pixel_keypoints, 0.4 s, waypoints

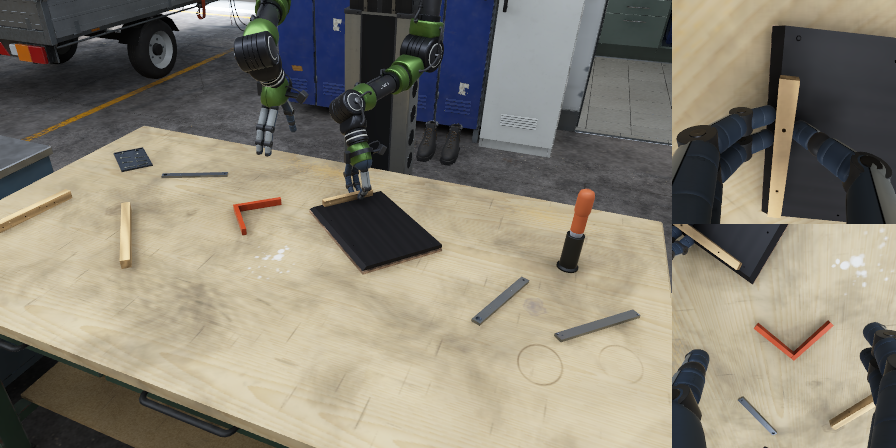R -139 -210 1332, 1 84 54, -40 49 -77, 126, tips 0 -75 146, 12 74 147, -12 74 147. L 62 -86 1512, 1 83 56, 43 50 -75, 12, tips 0 14 144, 12 -15 146, -12 -15 146. Base. Camera 764, 0 -85 -53

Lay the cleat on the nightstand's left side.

R439298500456354500427387500 L522395500526459496517446504t500513502i500493501m500493501
